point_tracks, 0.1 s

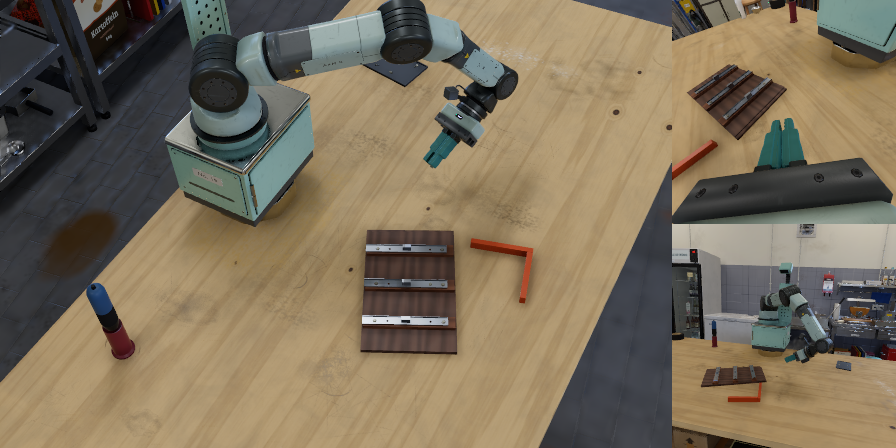R 212 -142 1878, -62 78 7, -64 -55 53, 5. Camera 1465, -6 -64 -77
0: (465.4, 115.5, 1.869)
1: (435.3, 161.6, 1.872)
2: (427.4, 155.8, 1.885)

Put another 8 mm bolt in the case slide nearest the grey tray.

0: (458.4, 132.9, 1.863)
1: (437.3, 181.6, 1.840)
2: (428.0, 177.7, 1.849)
